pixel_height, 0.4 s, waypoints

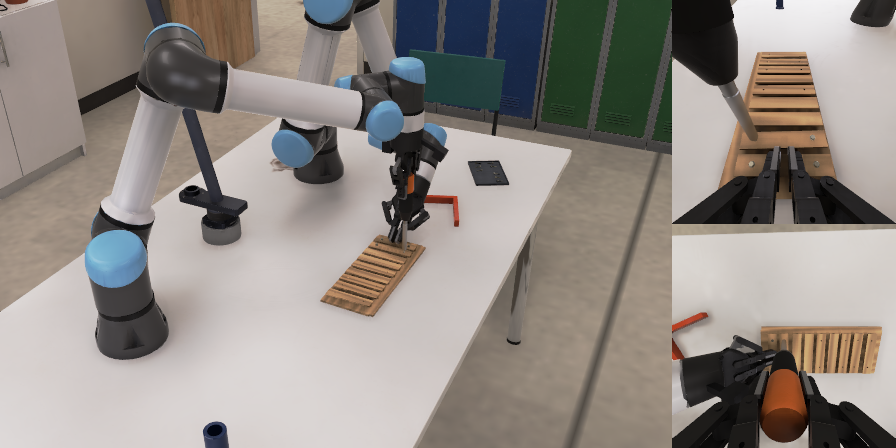R 149 810 1501, 2 100 0, -47 1 -88, 33. L 136 973 1554, -36 64 -67, -88 0 47, 8. Camera 1013, -1 52 85, 100 2 0

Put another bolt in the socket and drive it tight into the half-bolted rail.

R404186200500500500482 L396234034501500500501
